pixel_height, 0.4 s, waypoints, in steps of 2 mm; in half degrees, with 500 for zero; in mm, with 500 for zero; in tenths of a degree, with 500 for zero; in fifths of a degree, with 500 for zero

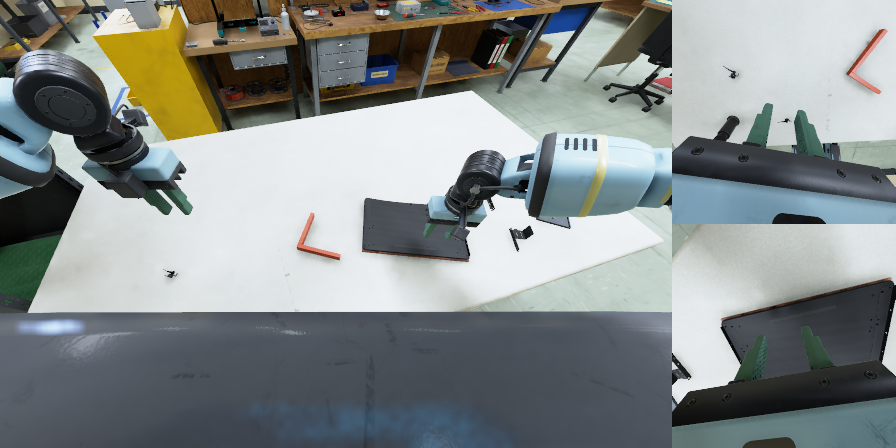R 267 501 307, 0 100 0, -99 0 11, 45. L -309 338 267, 1 100 0, 100 -1 0, 30. Base. Head 0 56. Camera 1362, 0 83 56, 100 0 0

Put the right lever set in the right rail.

R437233431 L174207512500500500500 B468567500
